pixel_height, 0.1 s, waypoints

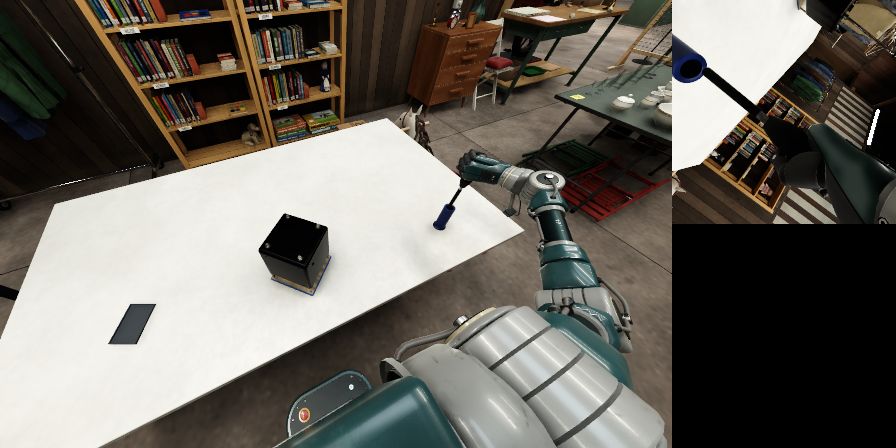R 410 439 603, 1 11 99, -99 11 0, 0, tips 35 66 102, 20 36 73, 6 35 72, -9 30 69, -20 29 67. Base. Head -25 52. Camera 715, 0 79 61, 100 0 0

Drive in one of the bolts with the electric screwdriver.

R440147336500474501500t497509494i500506480m500509480r499511478l499511477 B500500500 E499500
